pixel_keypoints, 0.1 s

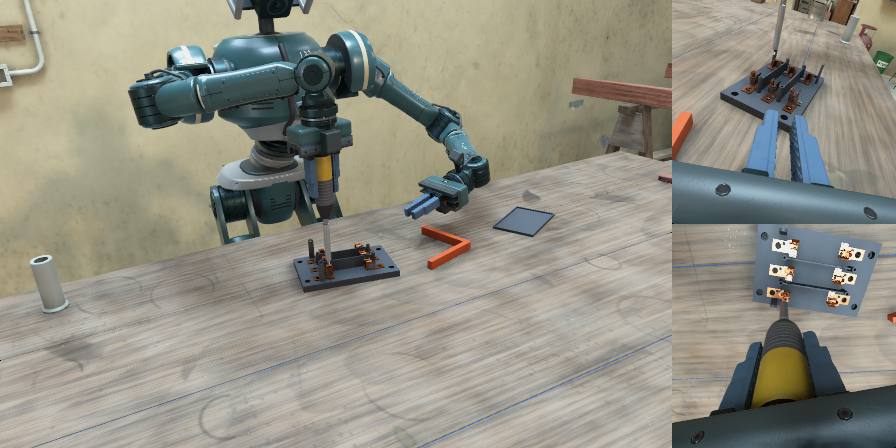R -23 -67 973, 6 91 40, 81 -28 51, 35. L 172 -27 1172, -78 47 -41, -58 -29 76, 13. Base. Camera 529, -6 -92 -40

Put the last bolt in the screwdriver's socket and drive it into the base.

R483350501478450505496443497 L613445500 B500500500
